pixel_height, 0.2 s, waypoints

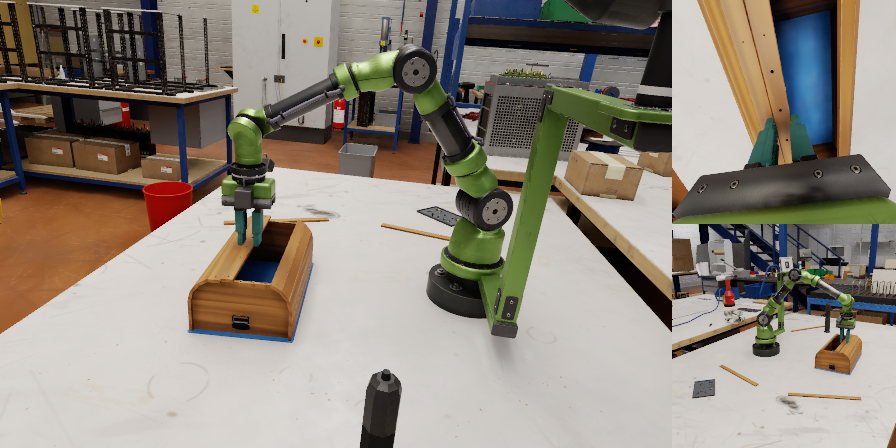R -150 369 818, 1 100 0, 100 -1 -7, 20. Camera 493, 2 37 93, 100 -7 0

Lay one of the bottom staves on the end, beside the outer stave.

R248237125500500500480
